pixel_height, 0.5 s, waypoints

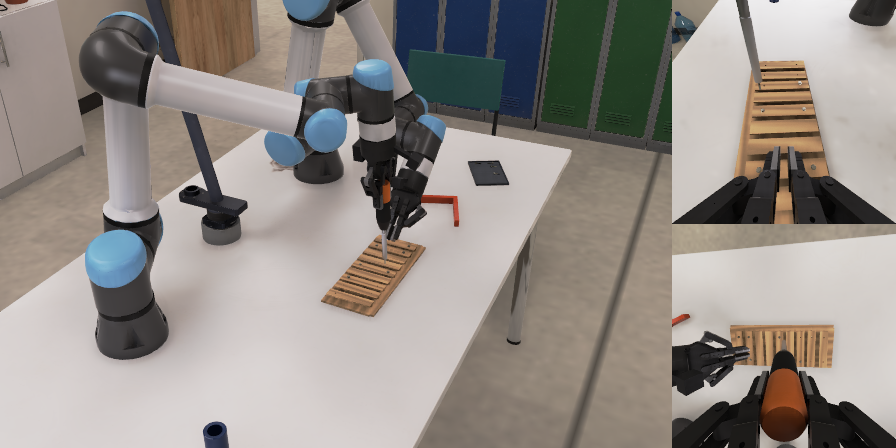R 86 769 1388, 8 99 7, -48 10 -87, 33. L 123 945 1521, -37 70 -61, -86 -1 51, 8. Camera 1013, -1 52 85, 100 2 0

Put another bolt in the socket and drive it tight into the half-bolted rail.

R378206224491499506482 L374254055494496502501
